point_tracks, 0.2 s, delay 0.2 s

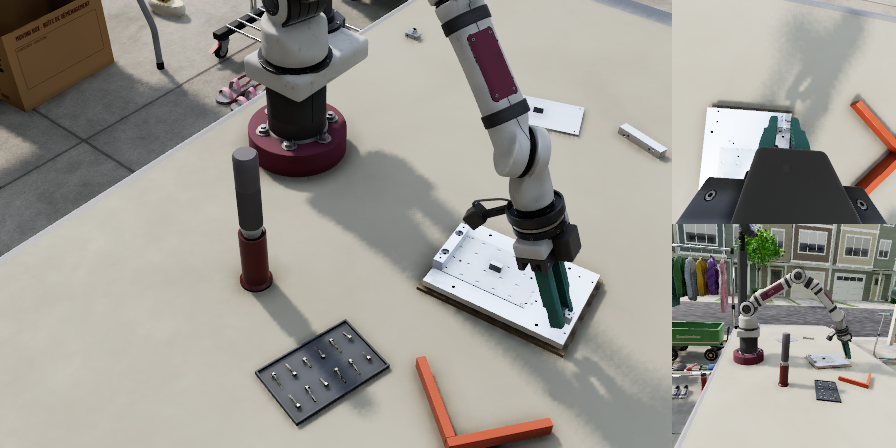R 292 114 988, 33 81 49, -55 58 -60, 18. Camera 821, 1 -72 -69
0: (541.5, 236.9, 0.929)
1: (564.8, 301.4, 0.999)
2: (553.9, 320.4, 0.976)

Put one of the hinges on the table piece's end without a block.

0: (539.5, 248.0, 0.946)
1: (561.1, 315.5, 1.009)
2: (555.4, 325.8, 0.996)
